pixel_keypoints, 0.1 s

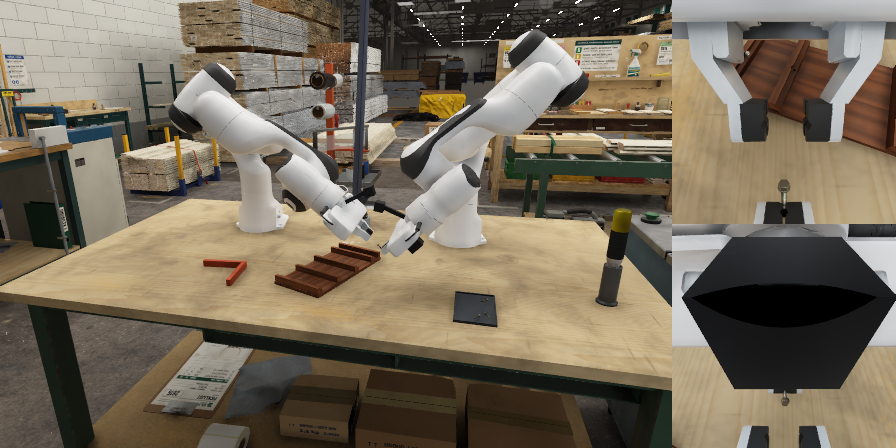R 80 24 1177, 77 64 0, -26 31 -92, 18. L 131 63 1175, -67 63 40, 26 -30 92, 2. Camera 538, -2 -95 -31

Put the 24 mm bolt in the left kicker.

R500476501536516500533523500 L583491500550533497548536503
